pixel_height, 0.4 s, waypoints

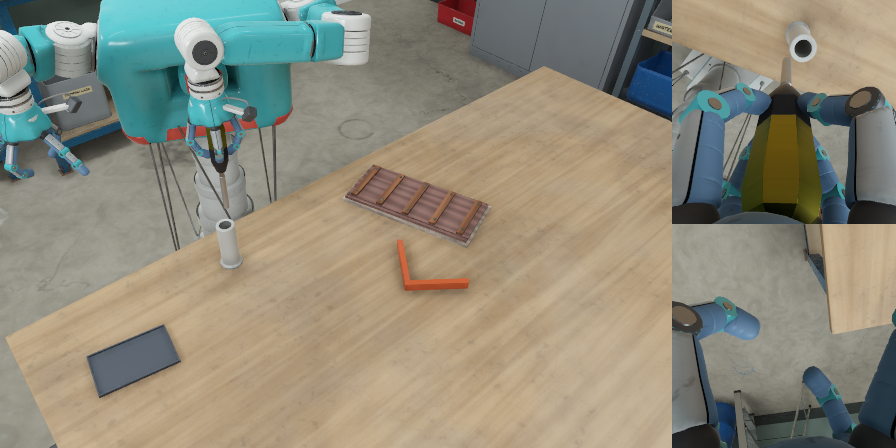R -540 634 844, 0 100 0, -32 0 -95, 46, tips 0 -30 111, 96 0 109, 0 29 111, -96 0 109. L -224 634 889, 0 100 -1, 29 -1 -96, 26, tips 0 21 120, 21 0 121, 0 -18 120, -18 0 120. Base. Camera 903, 0 68 73, 100 0 0

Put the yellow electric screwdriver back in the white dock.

R041165269t500500500i500500500m500500500r500500500 L213163260503500498486t500474483i463506473m500532476r535506473 B500500500
